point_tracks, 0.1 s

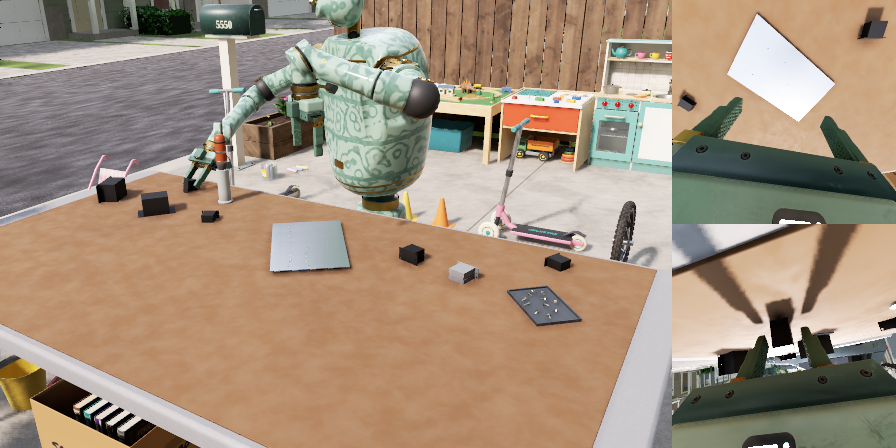R -485 -139 2092, -43 84 -34, 81 19 -55, 46. L -71 -194 1543, 3 93 37, 47 32 -82, 110. Base. Camera 662, -3 -93 -37
0: (208.5, 153.2, 2.133)
1: (184.1, 180.3, 2.111)
2: (197.6, 183.4, 2.074)
10: (304.4, 96.4, 1.498)
11: (318.3, 150.8, 1.489)
12: (295.7, 139.5, 1.596)
base: (0.000, 0.000, 0.000)

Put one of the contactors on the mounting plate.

0: (207.7, 154.2, 2.131)
1: (183.2, 181.3, 2.109)
2: (196.7, 184.4, 2.073)
10: (304.4, 96.5, 1.498)
11: (318.3, 150.8, 1.489)
12: (295.7, 139.5, 1.596)
